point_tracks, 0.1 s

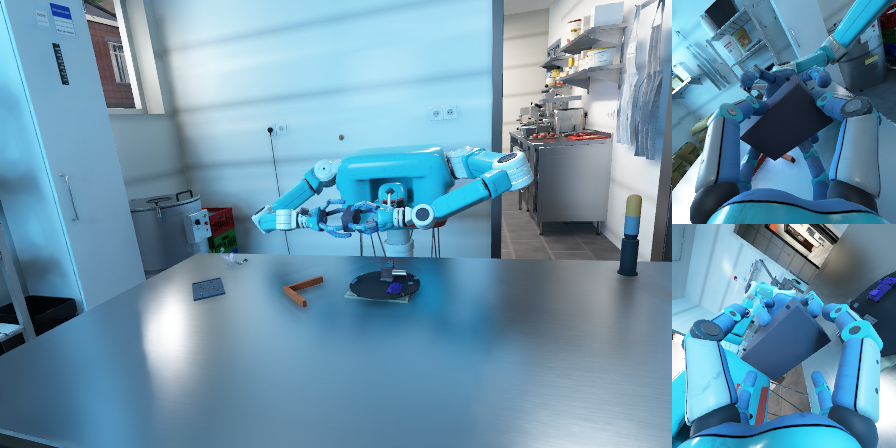R 30 -17 1265, 94 -2 -34, 18 88 45, 105, tips 0 -59 123, 59 0 123, 0 59 123, -59 0 123. L 63 -18 1252, -95 1 32, 28 -48 83, 80, tips 0 47 123, 30 0 122, 0 -46 123, -30 0 122. Base. Camera 483, -9 -97 -24
0: (310.1, 218.4, 1.306)
1: (340.8, 200.1, 1.237)
2: (347.4, 234.4, 1.293)
3: (0.000, -0.059, 0.123)
4: (0.059, 0.000, 0.123)
5: (0.000, 0.059, 0.123)
6: (-0.059, 0.000, 0.123)
10: (392.1, 216.7, 1.213)
11: (358.3, 210.2, 1.293)
12: (350.9, 224.9, 1.210)
13: (0.000, 0.047, 0.123)
14: (0.030, 0.000, 0.122)
15: (0.000, -0.046, 0.123)
16: (-0.030, 0.000, 0.122)
base: (0.000, 0.000, 0.000)

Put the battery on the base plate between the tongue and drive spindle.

0: (311.7, 218.4, 1.304)
1: (342.6, 200.0, 1.234)
2: (349.1, 234.4, 1.290)
5: (0.000, 0.060, 0.123)
10: (392.1, 216.6, 1.213)
11: (357.8, 211.2, 1.287)
12: (351.6, 223.6, 1.217)
13: (0.000, 0.009, 0.110)
14: (-0.014, -0.002, 0.093)
15: (0.001, 0.004, 0.100)
16: (0.014, -0.002, 0.094)
